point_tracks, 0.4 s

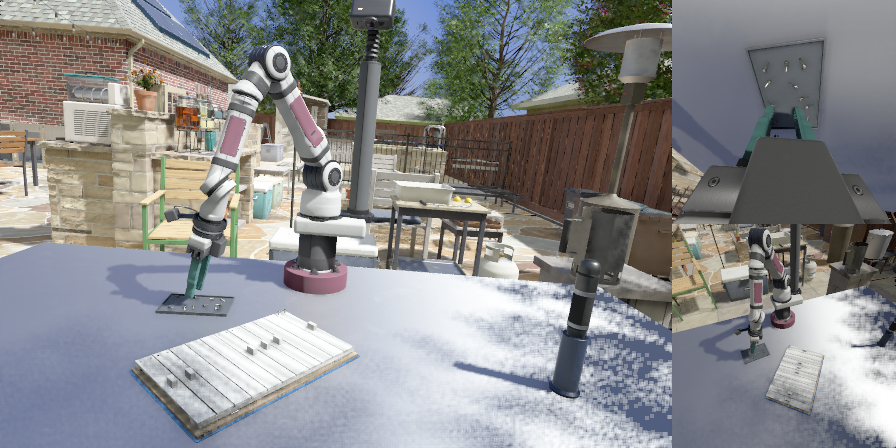R -313 142 923, -31 89 33, -19 28 -94, 29. Camera 396, 7 -97 -21
0: (204.8, 239.3, 0.883)
1: (199.2, 282.3, 0.946)
2: (188.0, 291.8, 0.900)

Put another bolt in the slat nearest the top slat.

0: (205.5, 244.0, 0.871)
1: (193.5, 280.2, 0.942)
2: (182.3, 286.7, 0.912)
